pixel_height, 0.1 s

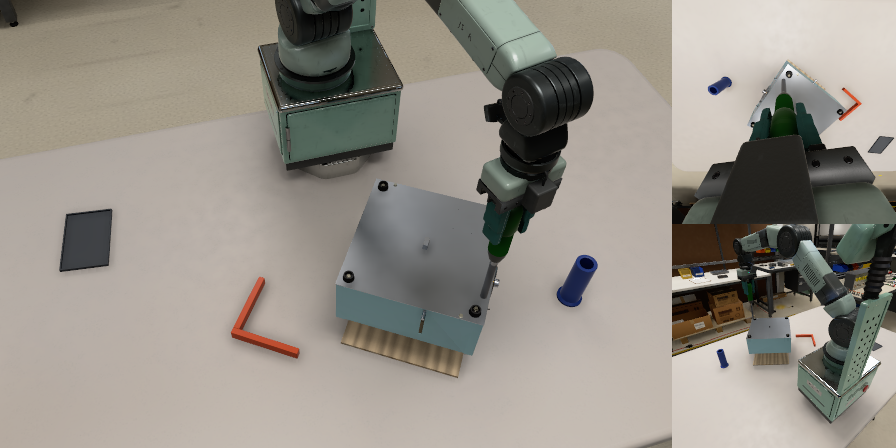R 234 695 546, 0 100 -3, -88 -1 -47, 34. Camera 1085, 0 78 62, 100 0 0

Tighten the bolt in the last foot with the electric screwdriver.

R500223386490500501466
